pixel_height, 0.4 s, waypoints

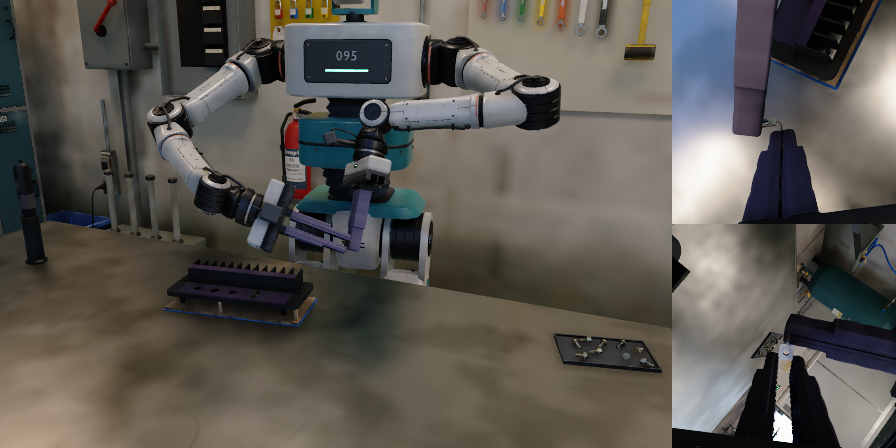R 11 354 1031, 94 34 -9, 35 -84 42, 12. L 33 369 1064, -18 90 -39, -34 31 89, 0. Base. Camera 495, 0 29 96, 100 0 0

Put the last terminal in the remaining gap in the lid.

R341242141500500500488 L352243127500500500515 B500500500
